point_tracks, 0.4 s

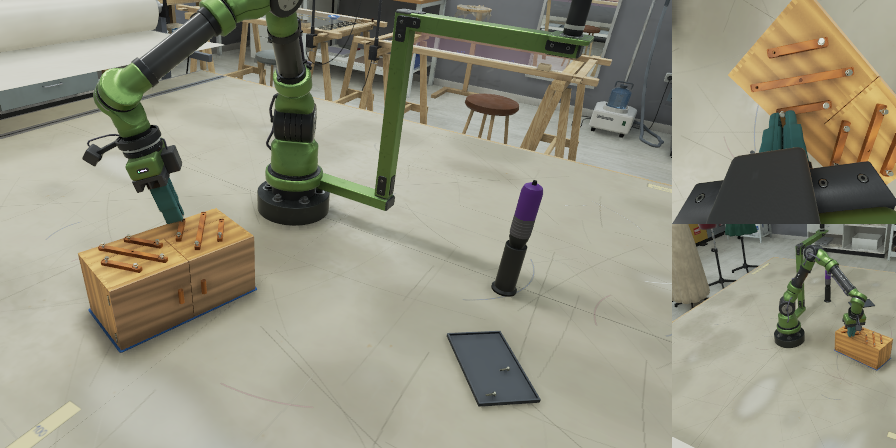R -283 -19 884, 21 82 53, 14 51 -85, 6. Camera 1348, 6 -86 -51
0: (144.0, 150.5, 0.821)
1: (173.3, 208.6, 0.895)
2: (171.4, 216.0, 0.873)

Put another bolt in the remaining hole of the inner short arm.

0: (144.4, 151.6, 0.823)
1: (173.3, 210.6, 0.894)
2: (171.8, 216.2, 0.877)
